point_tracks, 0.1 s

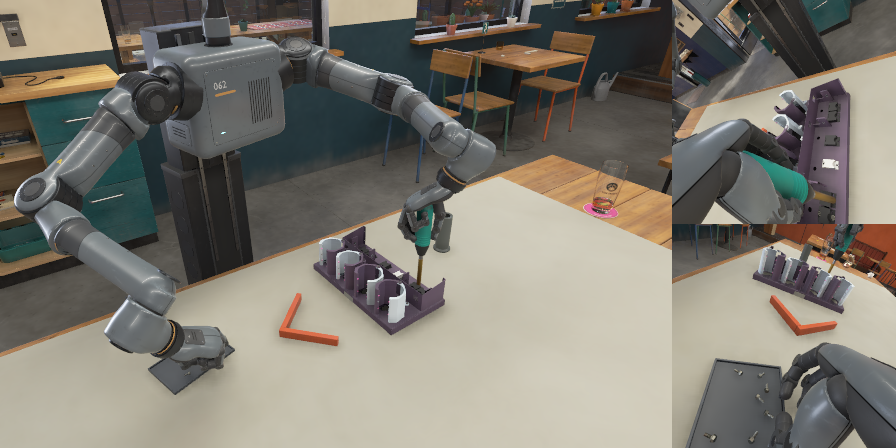R -269 278 922, -15 73 67, 90 -18 39, 4, tips 17 32 108, 25 61 109, 6 44 75, -13 41 67. L 201 23 1049, 10 91 41, 97 -1 -23, 28, tips 17 -25 123, 26 -71 125, 6 -69 124, -14 -43 56. Base. Camera 731, -1 -86 -51
0: (199.2, 326.3, 0.842)
1: (196.0, 362.1, 0.917)
2: (208.1, 358.6, 0.927)
3: (0.017, 0.032, 0.108)
4: (0.025, 0.061, 0.109)
5: (0.006, 0.044, 0.075)
6: (-0.013, 0.041, 0.067)
10: (421.2, 183.8, 1.000)
11: (433.2, 233.0, 1.043)
12: (412.0, 233.0, 1.054)
13: (0.017, -0.025, 0.123)
14: (0.026, -0.071, 0.125)
15: (0.006, -0.069, 0.124)
16: (-0.014, -0.043, 0.056)
base: (0.000, 0.000, 0.000)

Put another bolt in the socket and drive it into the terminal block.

0: (199.1, 326.1, 0.841)
1: (195.9, 362.0, 0.917)
2: (208.2, 358.5, 0.926)
3: (0.017, 0.031, 0.108)
10: (421.1, 183.2, 0.999)
11: (429.6, 232.4, 1.044)
12: (415.2, 232.5, 1.052)
13: (0.019, -0.052, 0.114)
14: (0.026, -0.057, 0.121)
15: (0.005, -0.058, 0.120)
16: (-0.013, -0.042, 0.057)
